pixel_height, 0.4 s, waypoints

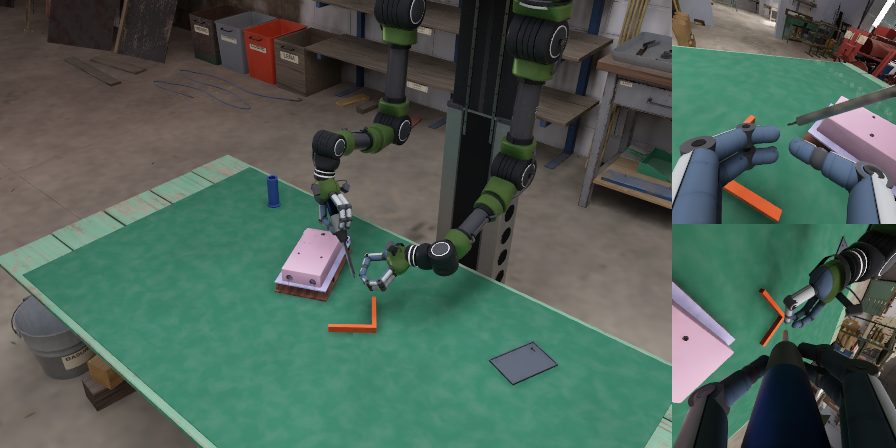R -6 1015 1528, 30 67 -68, 62 -68 -39, 26, tips 0 -21 144, 12 23 146, -12 21 146. L 56 1118 1422, -89 41 -22, -31 -16 94, 9, tips 0 13 130, 12 -13 130, -12 -12 130. Base. Camera 1231, -1 55 84, 100 1 0

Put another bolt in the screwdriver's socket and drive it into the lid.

R324200254536474527485t500520492i500483494m500487496 L417293113531468464501t500500500i500500500m500500500 B500500500
